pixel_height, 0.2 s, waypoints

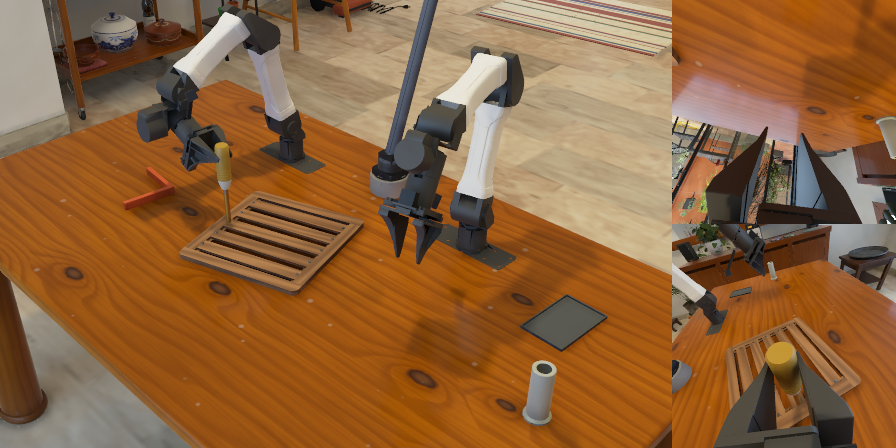R -261 837 1608, 61 39 -69, -75 1 -66, 31. L 124 879 1275, -31 81 -49, 85 0 -53, 40. Camera 1026, -1 54 84, 100 2 0

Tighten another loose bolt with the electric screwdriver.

R221154190500500500490 L408254148
